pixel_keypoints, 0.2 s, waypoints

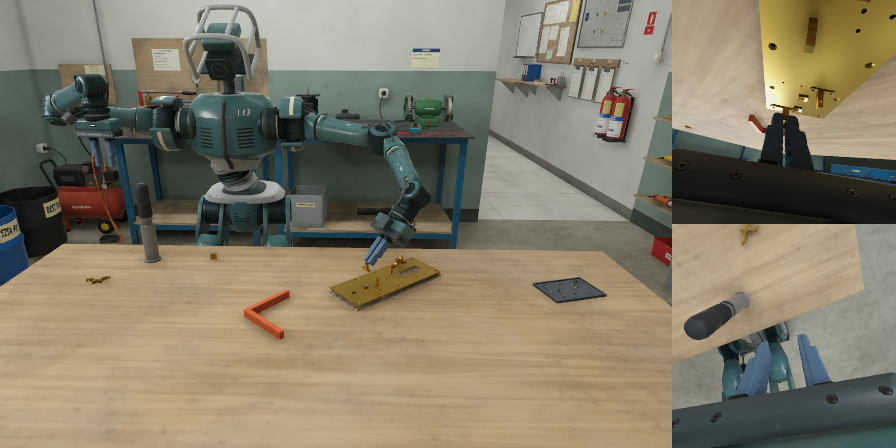R -659 -178 1274, 0 93 36, -98 -7 17, 32. L 91 92 1161, -58 81 -8, 54 31 -78, 5. Base. Camera 1347, 0 -93 -37

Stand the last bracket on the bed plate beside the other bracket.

R263343500 L560505509537562507533559501 B500500500
